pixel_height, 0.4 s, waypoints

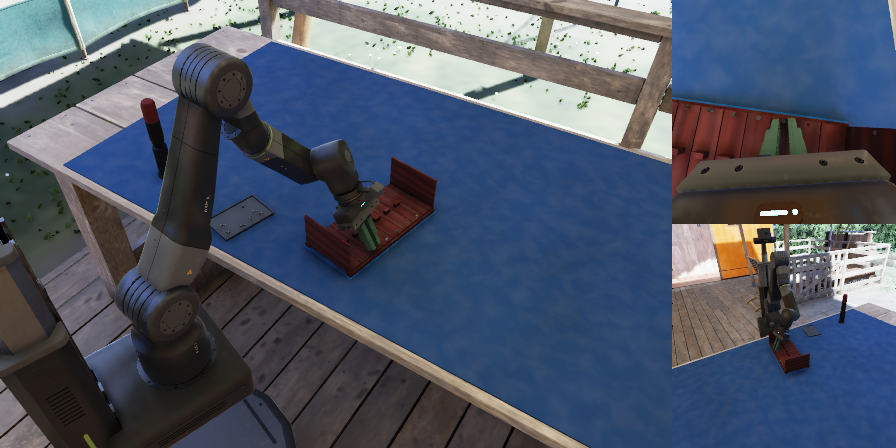R 70 927 928, 39 89 -25, -53 -1 -85, 11. Base. Camera 958, -1 68 73, 100 2 0

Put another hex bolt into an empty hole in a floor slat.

R363222091508500514504 B500500500
